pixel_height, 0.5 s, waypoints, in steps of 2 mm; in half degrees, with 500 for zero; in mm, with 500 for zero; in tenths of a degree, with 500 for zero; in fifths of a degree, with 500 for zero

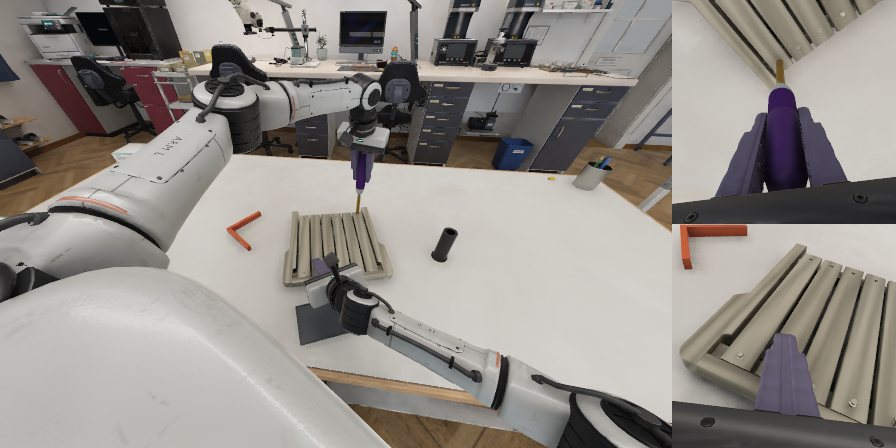R -53 506 394, -36 49 79, 91 0 42, 0. L 82 363 629, 8 96 26, -92 -3 39, 30. Base. Head 38 42. Camera 1309, 0 67 74, 100 0 0

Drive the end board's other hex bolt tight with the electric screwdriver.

R318266393496501498501 L364175483500500500490 B500500500 E501500
